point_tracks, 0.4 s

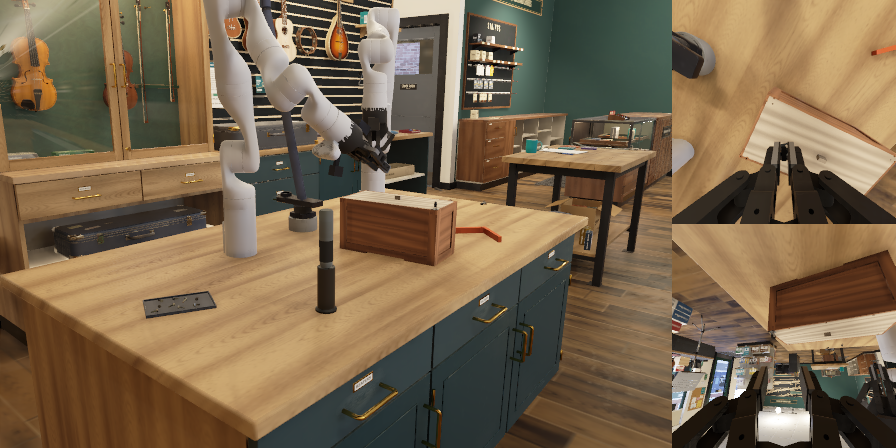R 103 -150 1322, 65 47 60, -58 -20 79, 36. L 116 -206 1620, 0 97 23, 99 3 -12, 8. Camera 464, 1 -97 -24
0: (345.4, 136.2, 1.251)
1: (383.5, 164.5, 1.300)
2: (369.2, 162.0, 1.345)
10: (373.6, 115.9, 1.593)
11: (377.3, 155.8, 1.619)
12: (368.3, 155.7, 1.622)

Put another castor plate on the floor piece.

10: (368.5, 119.3, 1.603)
11: (370.7, 159.0, 1.627)
12: (364.7, 158.7, 1.635)
